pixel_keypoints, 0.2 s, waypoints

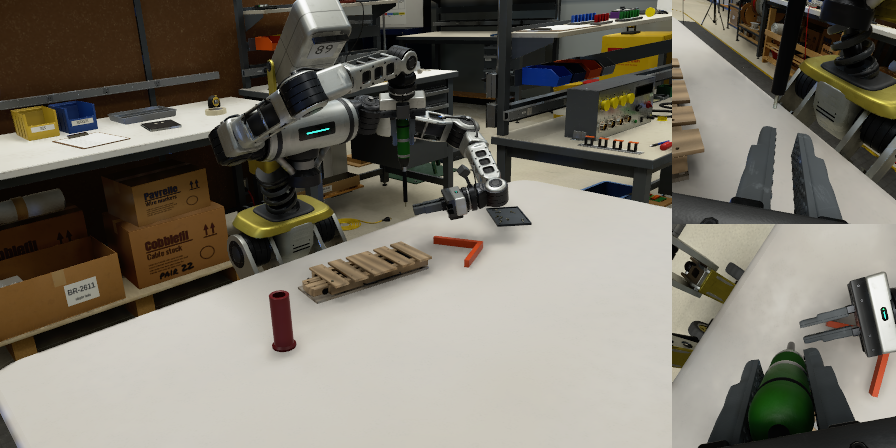R 171 -215 1587, 9 82 56, 100 -5 -8, 31. L 217 -39 1655, -97 21 9, 2 -32 95, 14. Base. Camera 1398, -7 -94 -34

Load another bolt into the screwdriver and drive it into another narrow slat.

R553309482547377482564375483 L632459501587474505588477504 B500500500
